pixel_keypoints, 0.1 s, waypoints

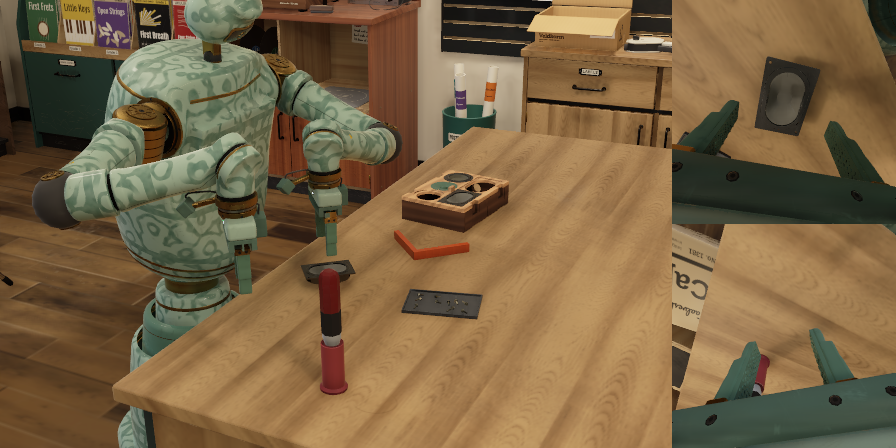R -156 92 1585, 4 92 38, -20 -37 91, 54. L -20 33 1918, 3 93 37, -21 -36 91, 92. Base. Camera 855, -3 -93 -38

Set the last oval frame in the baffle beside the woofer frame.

R400482499410594500405566500 L487442500484511499495539502 B500499500
